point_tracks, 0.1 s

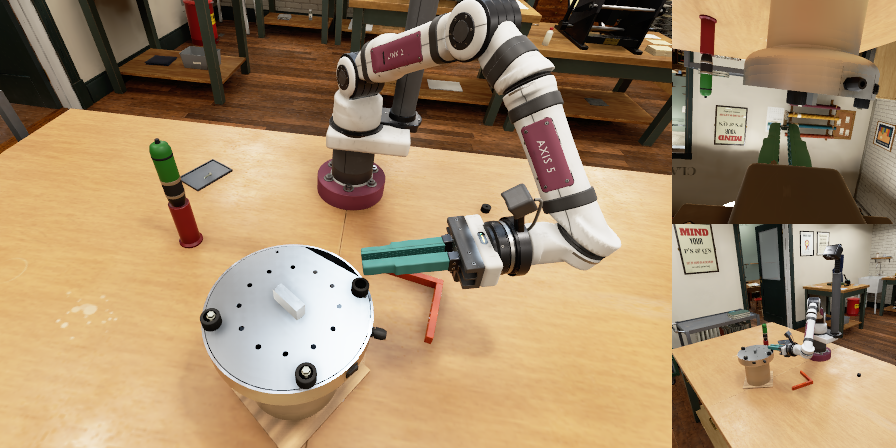R 43 44 419, -99 11 7, 3 71 -71, 8. Camera 552, 5 -72 -69
0: (472.2, 249.1, 0.411)
1: (369.6, 250.8, 0.429)
2: (372.0, 269.1, 0.409)

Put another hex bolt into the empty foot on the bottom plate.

0: (468.4, 257.4, 0.409)
1: (365.8, 261.8, 0.423)
2: (367.5, 275.2, 0.409)
